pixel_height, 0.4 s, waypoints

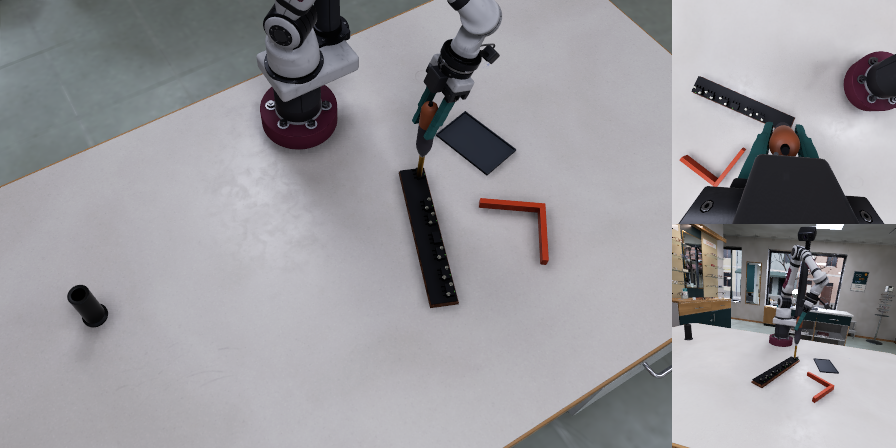R 154 989 797, -29 95 -14, -45 0 89, 32. Camera 1184, -1 86 51, 100 1 0

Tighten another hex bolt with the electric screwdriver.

R423126190500500500468
